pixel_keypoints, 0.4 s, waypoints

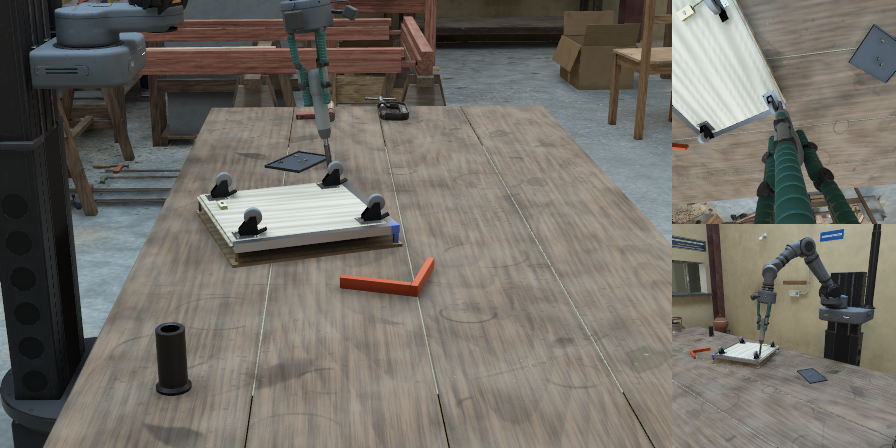R -34 -260 2054, 14 95 27, -58 -14 80, 33. Base. Camera 649, -1 -94 -33

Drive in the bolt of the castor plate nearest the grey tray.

R473225500487314503476312498
